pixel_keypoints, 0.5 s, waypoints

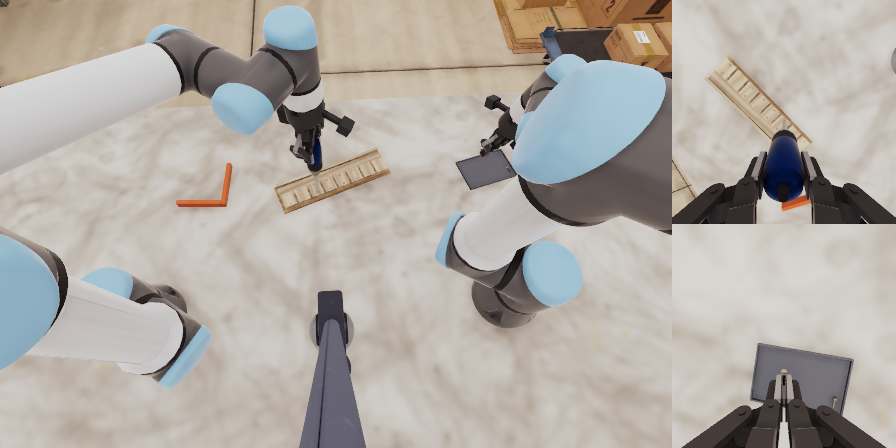R 408 -198 921, -14 33 94, 89 -38 26, 2. L -53 -167 757, 5 42 90, -34 86 -38, 36. Camera 841, 0 -41 -91

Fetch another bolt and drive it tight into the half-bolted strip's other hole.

R645367468605400459607395461 L468330504472400507479375502
